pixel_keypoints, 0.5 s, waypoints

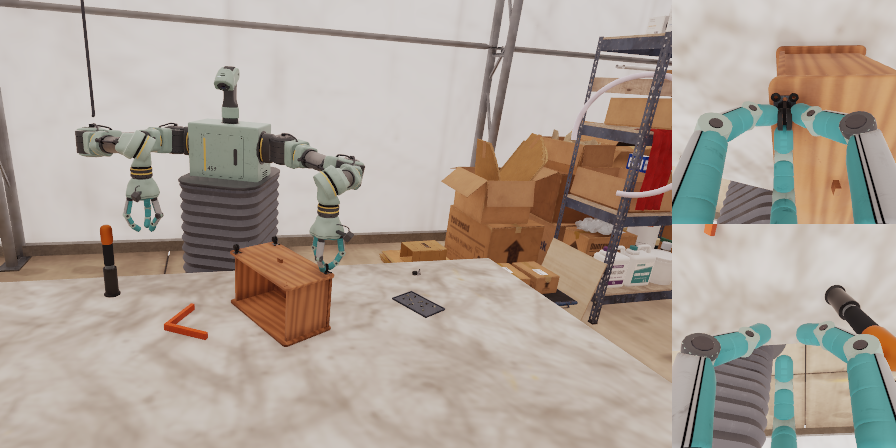R -571 5 1364, -6 94 32, -94 -16 29, 27, tips 0 -22 146, 18 11 146, -19 11 146. L -31 117 1280, -6 95 31, -35 27 -90, 11, tips 0 15 145, 11 -7 144, -11 -7 144. Base. Camera 705, 6 -95 -31

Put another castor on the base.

R307443500315503501305500499t500501500i500500500m501499500 L490500500486564497490556503t500503500i502499500m498500500 B500500499
